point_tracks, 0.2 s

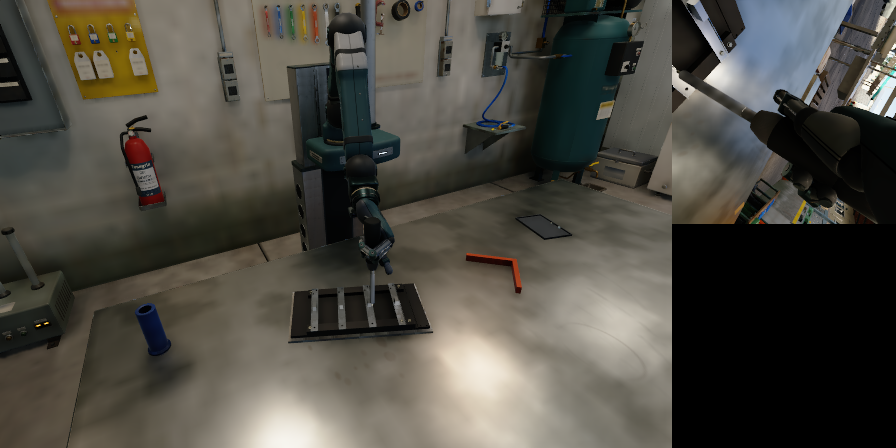R 45 83 729, -53 75 -40, 84 39 -37, 0, tips 66 96 79, 21 33 74, 5 30 66. Base. Camera 600, -5 -88 -47
0: (385.4, 220.0, 0.778)
1: (353.2, 262.2, 0.733)
2: (361.8, 266.5, 0.726)
3: (0.066, 0.096, 0.079)
4: (0.021, 0.033, 0.074)
5: (0.005, 0.030, 0.066)
base: (0.000, 0.000, 0.000)

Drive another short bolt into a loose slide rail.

0: (385.7, 228.6, 0.757)
1: (352.5, 272.8, 0.714)
2: (361.2, 277.3, 0.706)
3: (0.064, 0.095, 0.080)
4: (0.021, 0.034, 0.069)
5: (0.005, 0.033, 0.059)
